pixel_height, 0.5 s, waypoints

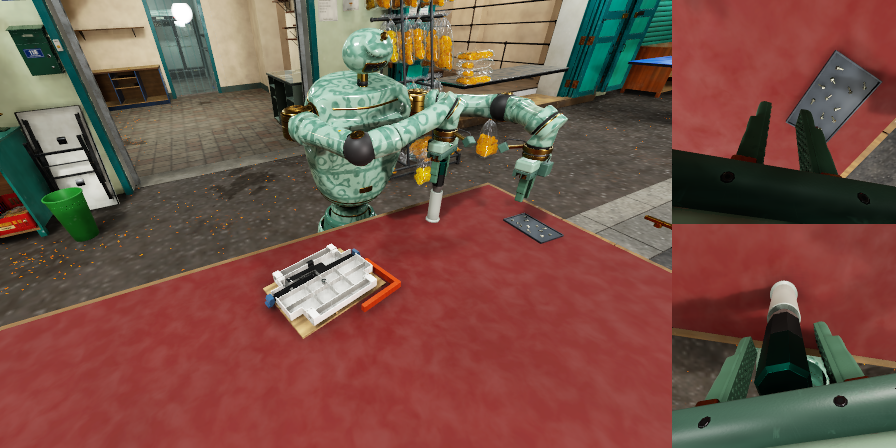R 314 430 909, 0 100 0, -67 0 -74, 56. L 532 453 796, 0 100 -1, 79 0 62, 25. Base. Camera 598, -3 55 83, 100 5 0

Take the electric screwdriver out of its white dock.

R437179152500500500500 L521194145500501500500 B500501500
